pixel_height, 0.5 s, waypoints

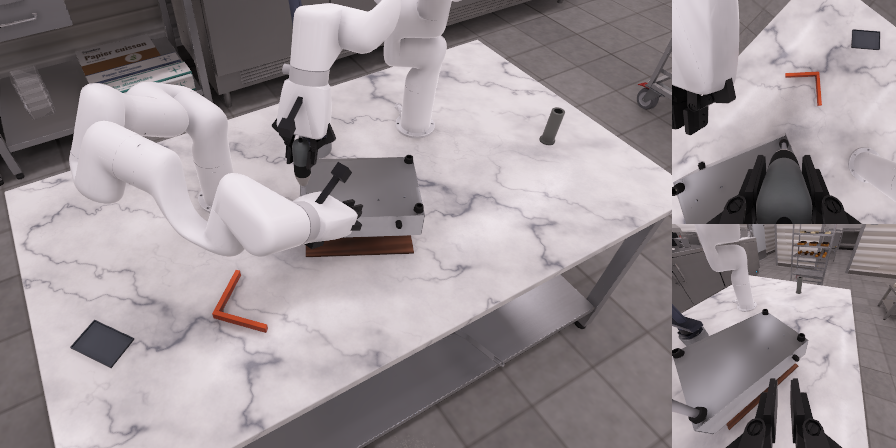R 27 766 713, 56 50 66, 76 -1 -65, 13. L -71 709 820, -12 94 -33, -94 0 34, 36. Camera 1049, 0 75 66, 100 0 0

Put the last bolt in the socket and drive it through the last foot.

R348210283500500500500 L301154339501500500464
